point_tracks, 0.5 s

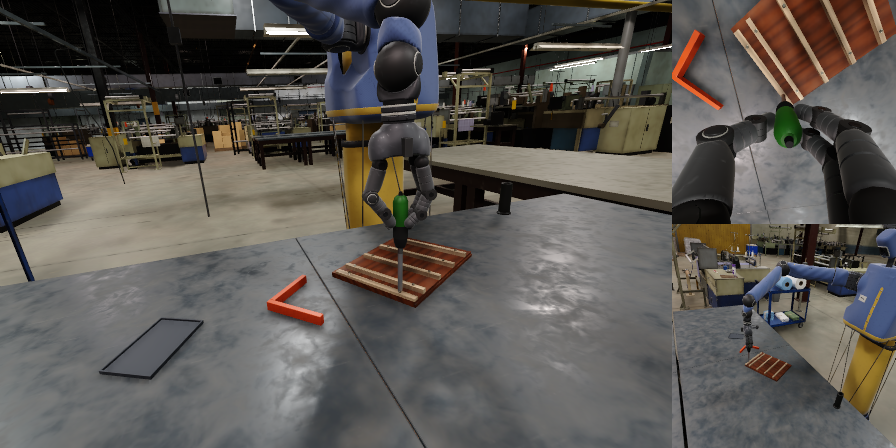R 124 -13 616, 8 94 34, 98 -13 12, 15, tips 0 -20 176, 15 22 178, -15 14 177. Base. Camera 374, -6 -95 -31
0: (398.0, 153.6, 0.575)
1: (390.1, 217.4, 0.614)
2: (407.6, 215.1, 0.618)
3: (0.000, -0.020, 0.176)
4: (0.015, 0.022, 0.178)
5: (-0.015, 0.014, 0.177)
base: (0.000, 0.000, 0.000)

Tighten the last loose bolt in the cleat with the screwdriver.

0: (398.1, 152.7, 0.575)
1: (393.9, 216.1, 0.614)
2: (404.1, 214.8, 0.617)
3: (0.000, 0.003, 0.166)
4: (0.015, -0.004, 0.167)
5: (-0.015, 0.002, 0.172)
